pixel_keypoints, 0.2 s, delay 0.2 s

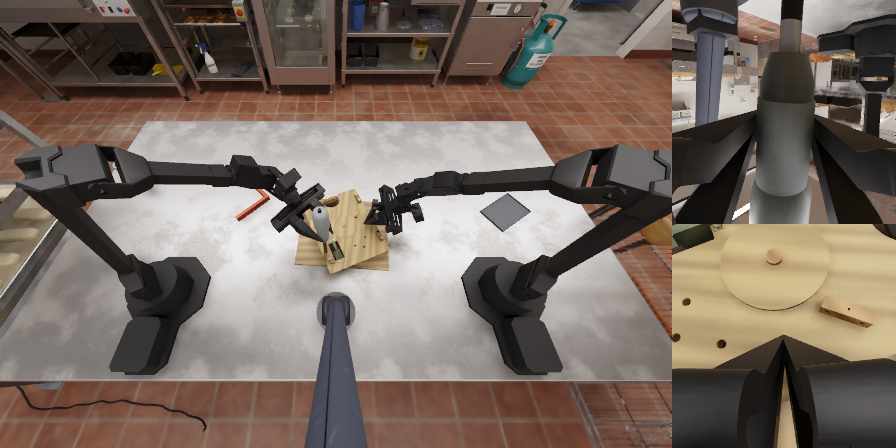R 99 -4 699, -58 43 69, -4 -86 50, 0. L -26 23 528, 70 69 -18, 71 -63 32, 29. Head 0 60. Camera 1412, 0 -50 -87

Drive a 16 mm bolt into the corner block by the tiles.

R560468500531501500530492500 L455460507494503502482518506
